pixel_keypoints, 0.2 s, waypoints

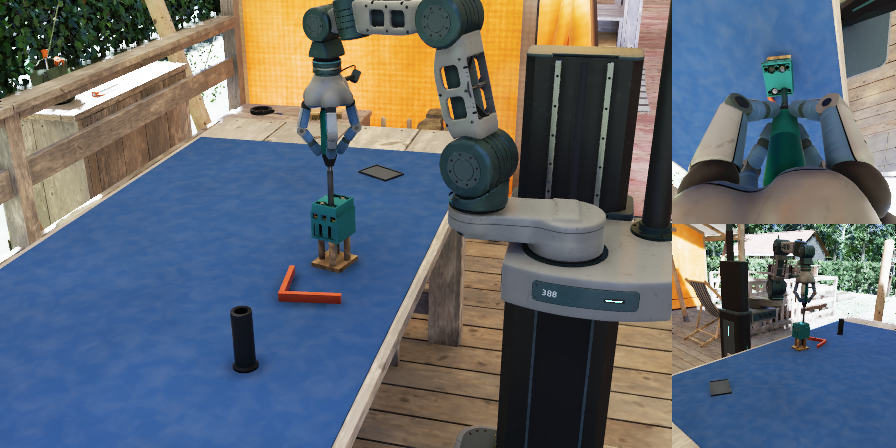R -13 -163 1729, 3 92 40, 12 39 -91, 28, tips 0 -20 156, 22 0 156, 0 26 157, -24 0 157. Base. Camera 823, -3 -92 -40

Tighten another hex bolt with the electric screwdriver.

R491304501491383497494389505t500525485i460500472m500459472r540500472 B500500500
